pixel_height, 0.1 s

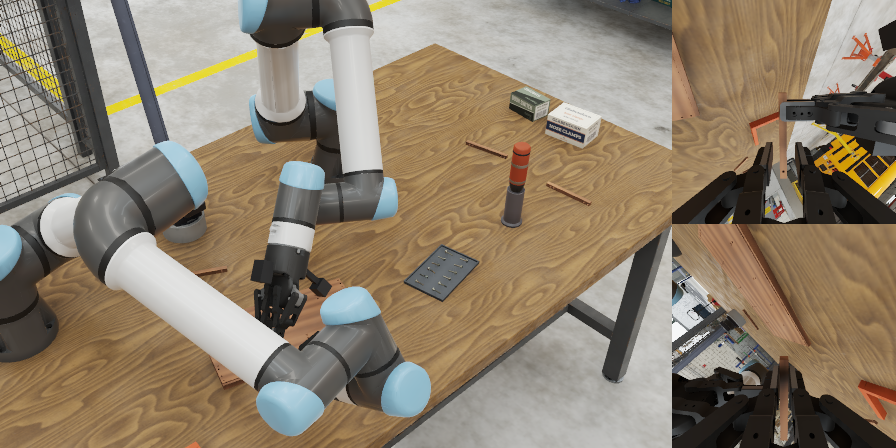R -96 1018 886, -62 50 61, -20 65 -74, 9. L -132 977 918, -20 65 -73, 61 -50 -61, 25. Camera 1140, -2 63 78, 100 2 0

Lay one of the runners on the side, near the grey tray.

R293365122500500500491 L269340157500500501497
